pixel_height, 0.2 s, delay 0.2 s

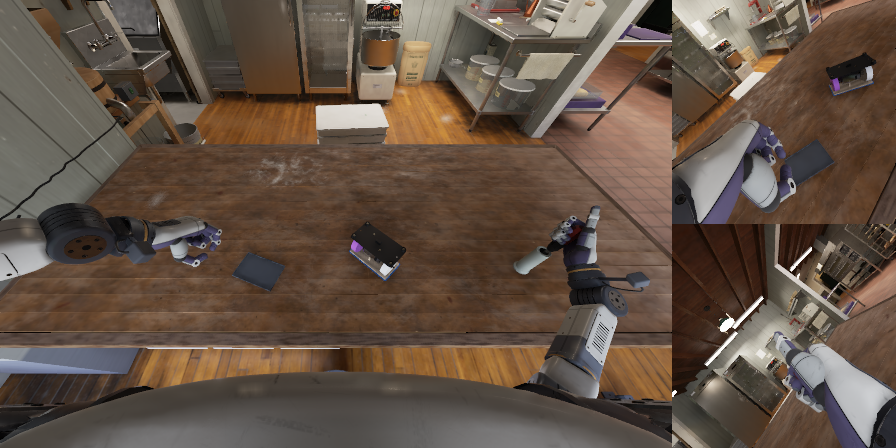R 594 475 393, -58 -15 80, 81 -18 56, 0, tips 68 94 80, 22 38 71, 5 32 58, -12 30 55, -27 36 67. L -298 462 269, 15 99 -7, -43 0 -90, 3, tips 18 -34 107, 18 -60 108, 6 -43 74, -10 -40 66, -21 -39 59. Base. Head 0 52. Camera 696, 0 79 61, 100 0 0

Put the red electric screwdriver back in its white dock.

R548219209499500500500t496502500i500500497m500502499r500501498l500501498 L209253234500500500501t500500500i500500500m500500500r500500500l500500500 B500500500 E500500
